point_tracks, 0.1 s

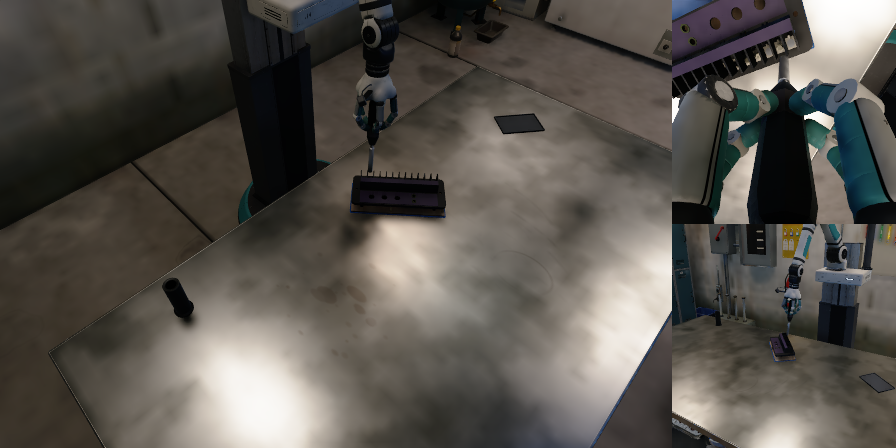R 103 -272 1217, 0 73 69, -19 -67 71, 27, tips 0 -21 144, 19 -6 144, 12 18 144, -13 18 145, -20 -7 145. Base. Camera 973, -1 -65 -76
0: (375.4, 82.6, 1.135)
1: (374.6, 128.4, 1.200)
2: (370.3, 119.5, 1.234)
3: (0.000, -0.021, 0.144)
4: (0.019, -0.006, 0.144)
5: (0.012, 0.018, 0.144)
6: (-0.013, 0.018, 0.145)
7: (-0.020, -0.007, 0.145)
base: (0.000, 0.000, 0.000)

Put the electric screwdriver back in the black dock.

0: (377.1, 75.9, 1.151)
1: (375.4, 121.3, 1.214)
2: (372.4, 116.2, 1.238)
3: (-0.001, 0.007, 0.124)
4: (-0.013, 0.007, 0.119)
5: (-0.006, -0.014, 0.117)
6: (0.007, -0.017, 0.113)
7: (0.016, 0.006, 0.114)
